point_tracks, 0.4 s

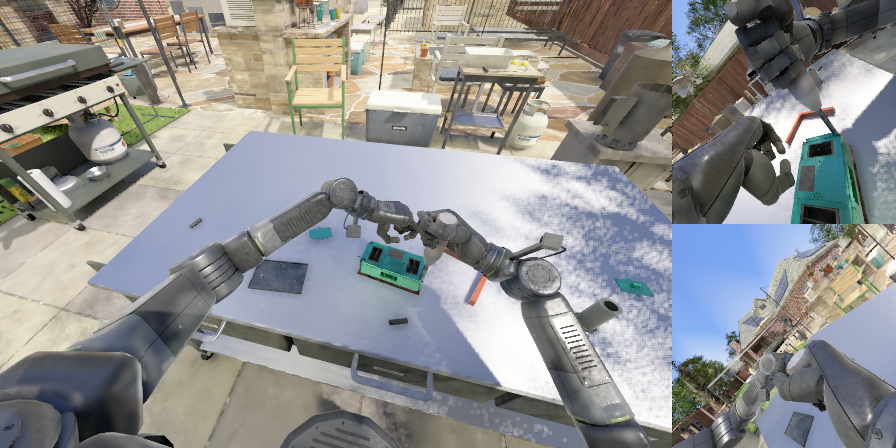R 149 8 481, -100 0 -8, -5 -81 58, 0, tips 36 64 103, 19 35 73, 5 33 72, -9 28 69, -21 27 69. L 172 43 645, 35 66 66, -93 27 23, 1, tips 18 -35 106, 19 -59 108, 6 -43 74, -10 -40 66, -22 -39 59. Base. Head 14 42. Camera 598, -2 -70 -71
0: (470.5, 226.7, 0.491)
1: (412.8, 231.3, 0.475)
2: (410.4, 222.8, 0.487)
3: (0.036, 0.064, 0.103)
4: (0.019, 0.035, 0.073)
5: (0.005, 0.033, 0.072)
6: (-0.009, 0.028, 0.069)
7: (-0.021, 0.027, 0.069)
10: (391.8, 207.3, 0.566)
11: (397.2, 240.7, 0.648)
12: (405.1, 238.7, 0.643)
13: (0.018, -0.035, 0.106)
14: (0.019, -0.059, 0.108)
15: (0.006, -0.043, 0.074)
16: (-0.010, -0.040, 0.066)
17: (-0.022, -0.039, 0.059)
base: (0.000, 0.000, 0.000)
head: (0.236, 0.729)

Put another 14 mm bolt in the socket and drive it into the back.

0: (469.5, 226.3, 0.492)
1: (411.8, 231.3, 0.478)
2: (409.5, 222.9, 0.489)
3: (0.034, 0.074, 0.097)
4: (0.021, 0.044, 0.051)
5: (0.005, 0.042, 0.056)
6: (-0.011, 0.040, 0.051)
7: (-0.022, 0.040, 0.046)
10: (391.8, 207.4, 0.566)
11: (397.2, 240.7, 0.648)
12: (405.1, 238.7, 0.643)
15: (0.006, -0.044, 0.075)
17: (-0.021, -0.039, 0.060)
